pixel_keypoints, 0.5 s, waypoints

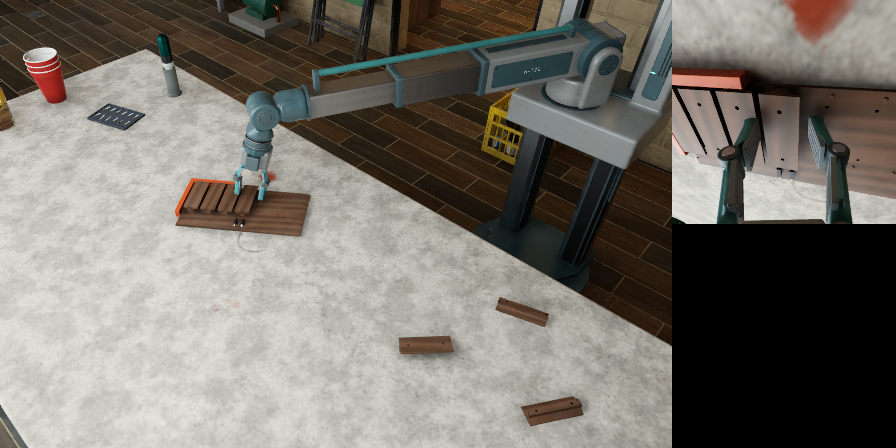R -218 -85 1419, -22 77 60, 97 24 5, 48. Base. Camera 936, 0 -73 -68

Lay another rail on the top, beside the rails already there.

R421384491403440492426449492 B500500500
